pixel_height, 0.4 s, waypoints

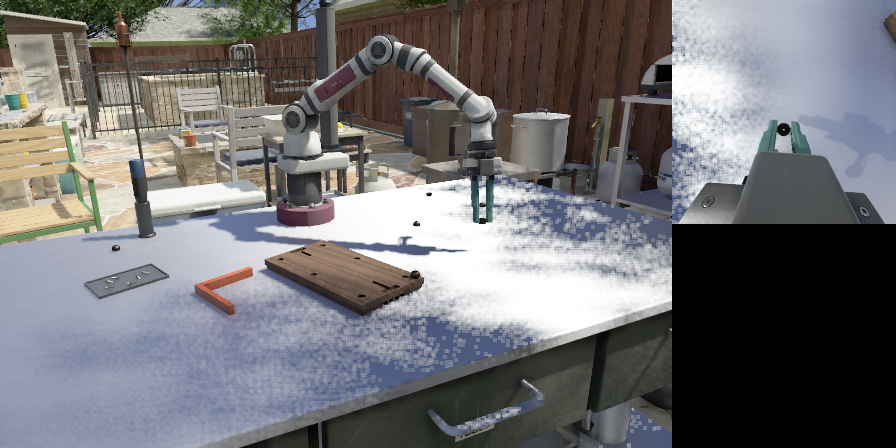R 332 364 1125, 1 97 -24, -100 1 -1, 19. Camera 444, -1 31 95, 100 3 0

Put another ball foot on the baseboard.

R447233080500513501496
